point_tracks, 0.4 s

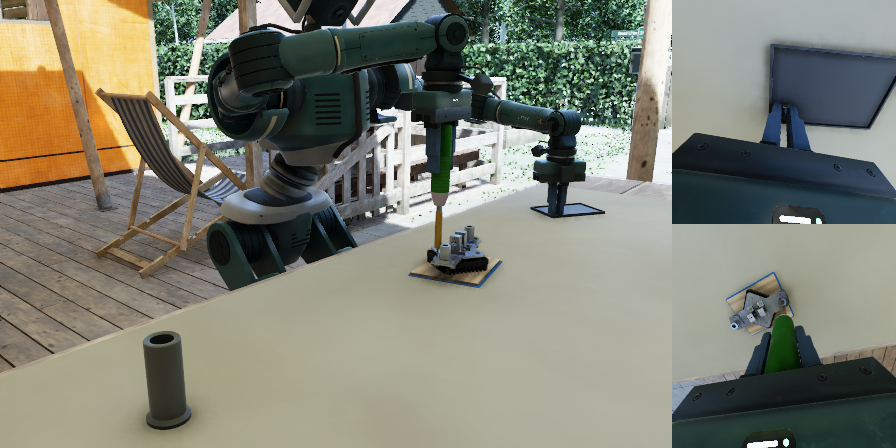R 175 -101 1028, 1 97 25, -67 20 -72, 32. L 534 -34 1485, 1 96 27, 99 -4 12, 9. Base. Camera 379, -1 -96 -26
0: (441.7, 90.1, 0.997)
1: (447.4, 161.3, 1.046)
2: (430.7, 165.1, 1.009)
10: (559.3, 160.0, 1.453)
11: (560.6, 208.8, 1.486)
12: (549.1, 209.3, 1.483)
base: (0.000, 0.000, 0.000)

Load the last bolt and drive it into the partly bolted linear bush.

0: (441.7, 92.6, 0.998)
1: (442.4, 164.7, 1.036)
2: (435.9, 166.3, 1.021)
10: (559.3, 160.3, 1.453)
11: (559.2, 209.2, 1.486)
12: (550.5, 209.5, 1.484)
